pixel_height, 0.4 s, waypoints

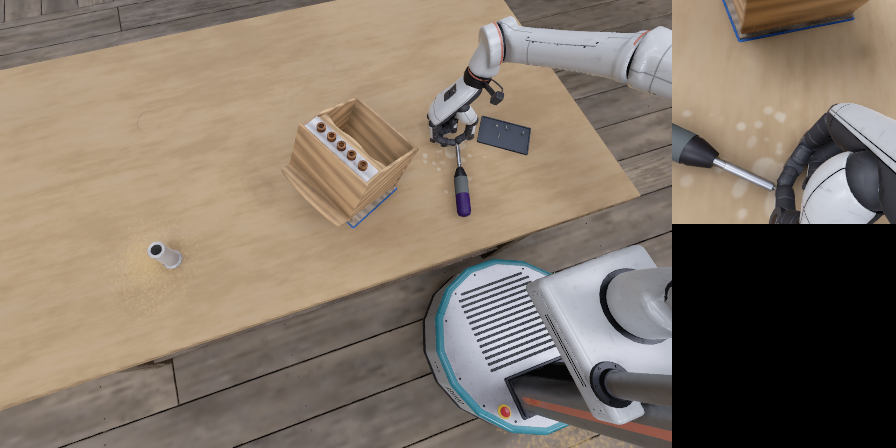R 370 829 563, 46 86 -23, -87 49 7, 0, tips 23 58 154, 27 74 157, 10 62 96, -14 58 86, -31 57 78. Base. Camera 838, 2 94 35, 100 -3 0

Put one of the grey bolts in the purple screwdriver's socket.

R455142011519501504500t501505497i500497499m500500500r500500500l501500500 B500500500
